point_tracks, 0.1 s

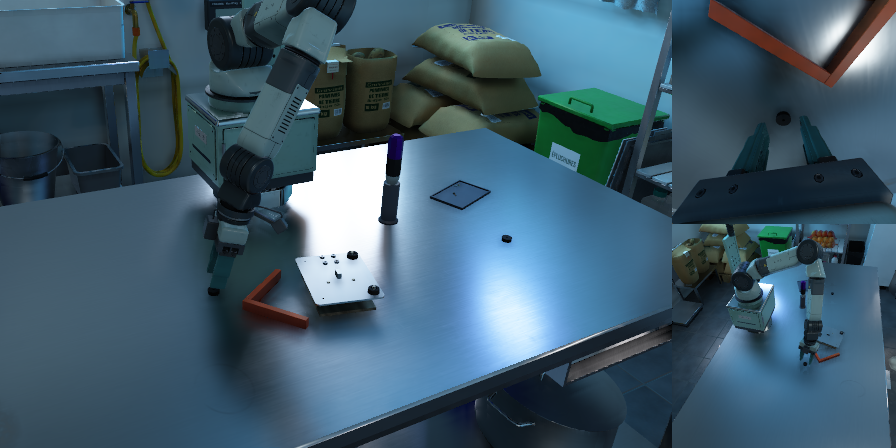R -226 96 1320, -30 88 38, 26 46 -85, 44. Camera 749, 6 -88 -46
0: (231.5, 218.2, 1.275)
1: (214.1, 265.0, 1.347)
2: (217.9, 282.5, 1.292)

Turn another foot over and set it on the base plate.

0: (231.0, 219.8, 1.276)
1: (213.9, 267.6, 1.344)
2: (217.1, 282.7, 1.297)
